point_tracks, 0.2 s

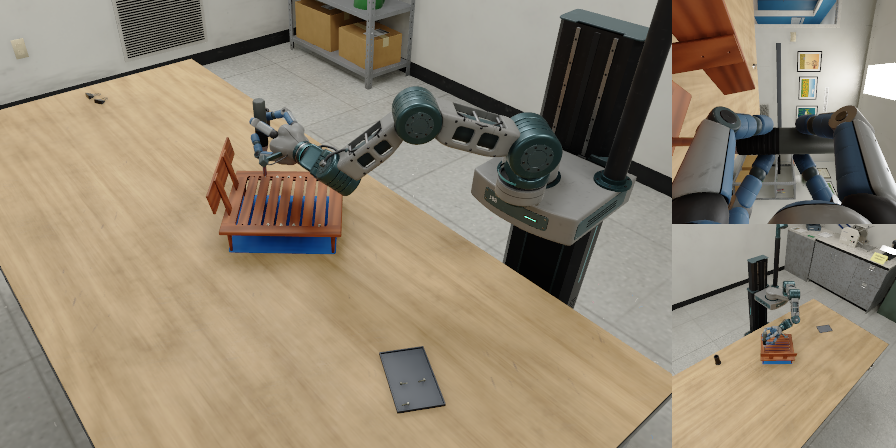R -190 -250 1571, -67 -46 59, 53 -84 -6, 41, tips 0 -31 156, 32 0 156, 0 30 155, -29 0 155. Base. Camera 1746, 0 -79 -61
0: (290.5, 144.5, 1.501)
1: (255.4, 136.7, 1.573)
2: (267.9, 116.5, 1.569)
3: (0.000, -0.031, 0.156)
4: (0.032, 0.000, 0.156)
5: (0.000, 0.030, 0.155)
6: (-0.029, 0.000, 0.155)
base: (0.000, 0.000, 0.000)

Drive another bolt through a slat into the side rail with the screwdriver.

0: (291.8, 144.4, 1.502)
1: (258.1, 134.1, 1.573)
2: (267.5, 118.8, 1.570)
3: (-0.002, -0.004, 0.143)
4: (0.005, -0.012, 0.142)
5: (-0.012, 0.002, 0.141)
6: (0.010, -0.010, 0.131)
